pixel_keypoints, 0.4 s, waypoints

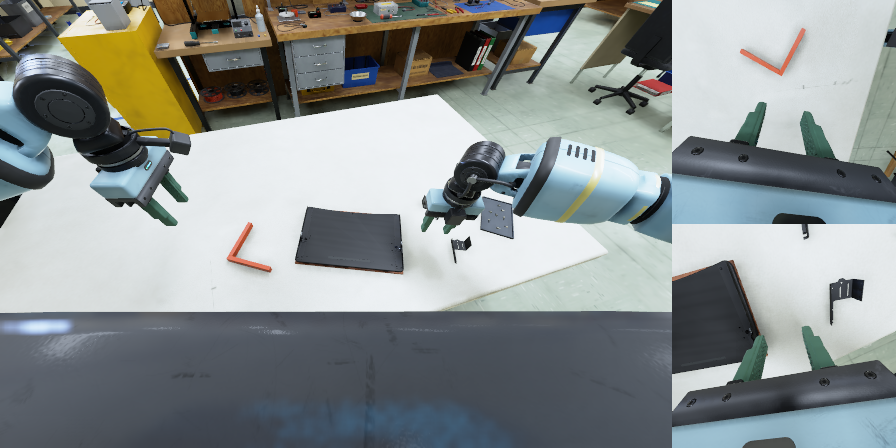R 261 10 587, -2 56 83, 99 9 -4, 47. L -312 -30 432, 1 56 83, 1 83 -56, 46. Base. Head 0 56. Camera 1363, 0 -56 -83

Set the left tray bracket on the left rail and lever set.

R619459500 L290401499 B516439501
